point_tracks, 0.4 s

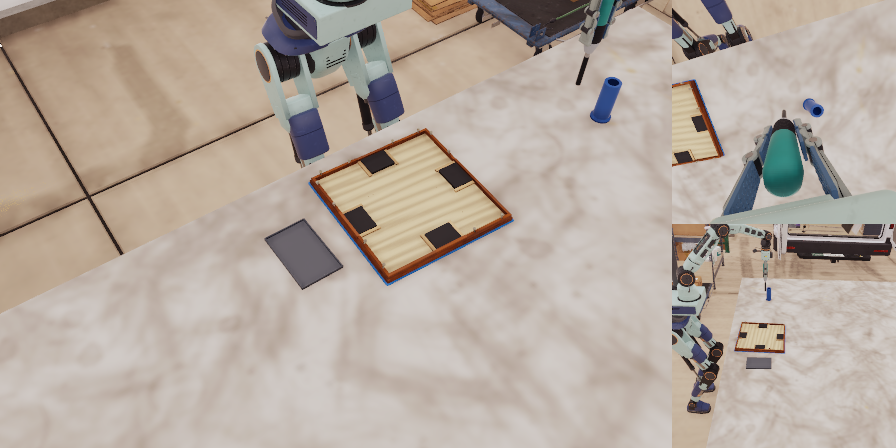R 532 -396 1392, 2 63 78, 83 -44 34, 35. Base. Camera 1099, -1 -63 -78
0: (612.1, -23.5, 1.298)
1: (585.1, 34.4, 1.382)
2: (603.8, 25.1, 1.401)
base: (0.000, 0.000, 0.000)

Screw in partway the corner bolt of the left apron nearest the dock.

0: (561.8, -9.5, 1.301)
1: (543.5, 44.4, 1.391)
2: (550.6, 41.0, 1.398)
